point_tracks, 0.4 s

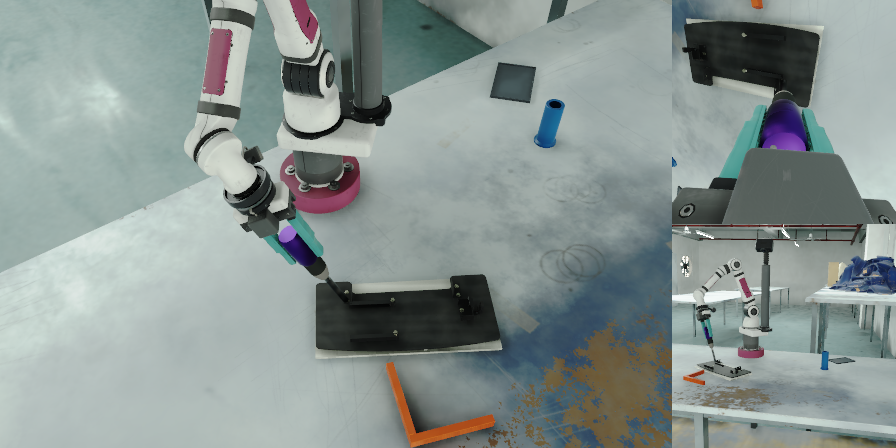R -51 45 877, 44 59 68, -90 29 32, 37. Camera 857, -6 -65 -76
0: (262.7, 204.9, 0.796)
1: (318.6, 246.3, 0.868)
2: (286.9, 256.3, 0.887)

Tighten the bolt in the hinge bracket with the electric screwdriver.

0: (262.3, 193.3, 0.778)
1: (308.3, 239.9, 0.857)
2: (296.9, 243.5, 0.863)
